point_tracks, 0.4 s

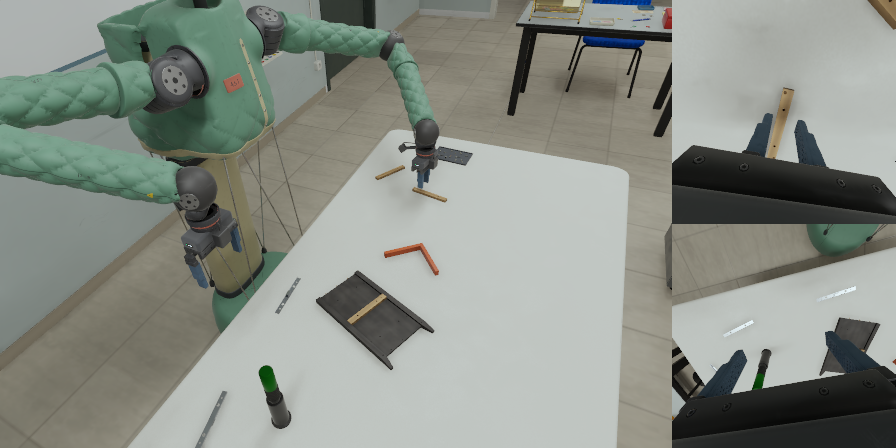R -259 90 977, 7 76 65, 46 -60 65, 110. L 327 -157 1629, 8 76 65, 61 -55 57, 32. Camera 1011, -8 -76 -65
0: (205.1, 222.5, 0.899)
1: (200.2, 283.0, 0.934)
2: (237.1, 244.6, 1.019)
10: (424.0, 153.5, 1.551)
11: (425.7, 177.7, 1.644)
12: (418.9, 184.6, 1.614)

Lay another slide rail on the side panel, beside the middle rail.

0: (205.2, 222.5, 0.899)
1: (200.2, 283.1, 0.934)
2: (237.1, 244.6, 1.019)
10: (422.8, 160.8, 1.572)
11: (424.4, 184.4, 1.664)
12: (417.7, 191.3, 1.634)
